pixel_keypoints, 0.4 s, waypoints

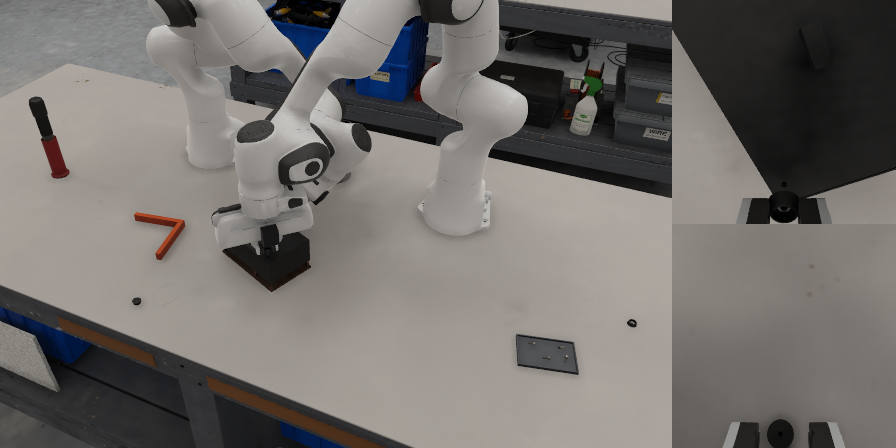R -107 -72 1517, -59 43 68, 41 -57 72, 28. L -147 48 1256, 0 77 63, 94 -22 27, 16. Camera 1697, 1 -78 -63

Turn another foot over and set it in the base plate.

R484422500 L426471506435536503426539507
